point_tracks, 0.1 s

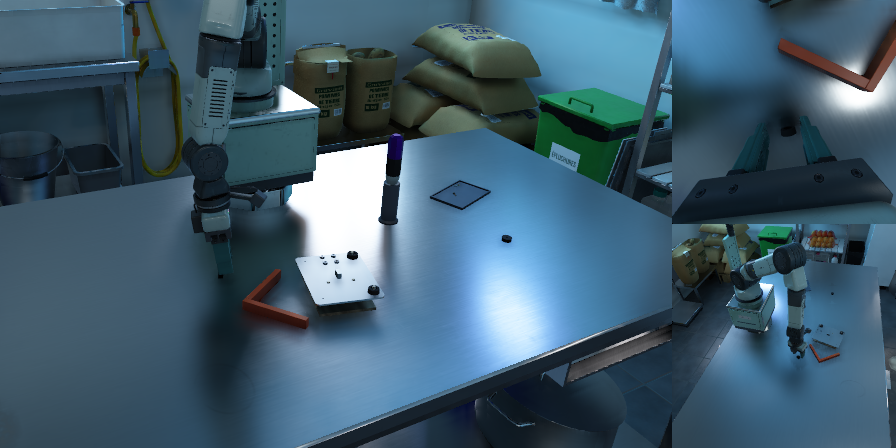R -221 73 1376, 9 87 48, 17 46 -87, 44. Camera 749, 6 -88 -46
0: (213.4, 206.3, 1.318)
1: (223.3, 251.6, 1.404)
2: (224.3, 268.1, 1.348)

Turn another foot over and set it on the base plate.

0: (224.8, 206.3, 1.322)
1: (224.1, 252.5, 1.405)
2: (225.2, 268.9, 1.349)
